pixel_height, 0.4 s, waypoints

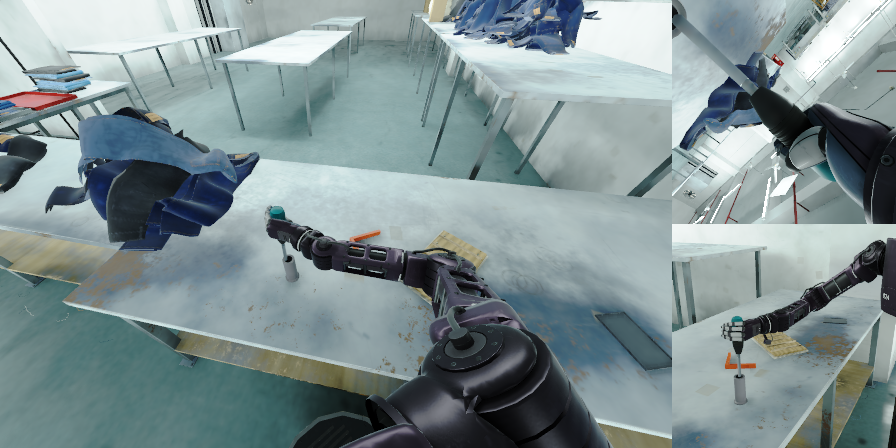R -163 437 481, -24 0 97, -97 0 -24, 0, tips 14 40 99, 18 44 103, 4 41 102, -10 43 102, -23 54 92. Base. Head -34 44. Camera 694, 0 70 71, 100 0 0

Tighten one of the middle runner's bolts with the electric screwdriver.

R277208278499500500500t503518491i499484491m500499499r500501500l501499500 B500500500
